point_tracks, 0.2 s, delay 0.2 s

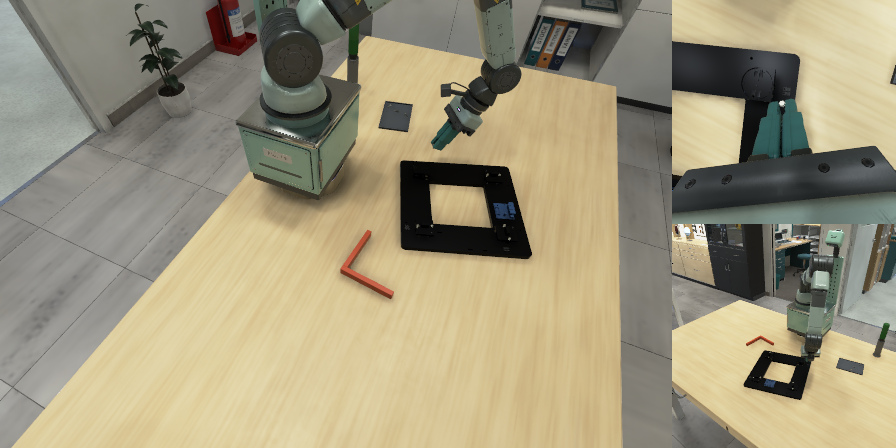R 281 -221 995, -46 59 66, -19 -79 58, 6. Camera 743, -1 -61 -79
0: (468.3, 107.3, 0.916)
1: (439.2, 145.7, 0.987)
2: (435.8, 139.3, 1.002)

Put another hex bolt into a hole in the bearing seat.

0: (474.6, 135.3, 0.906)
1: (435.8, 163.8, 0.977)
2: (435.1, 157.1, 0.992)
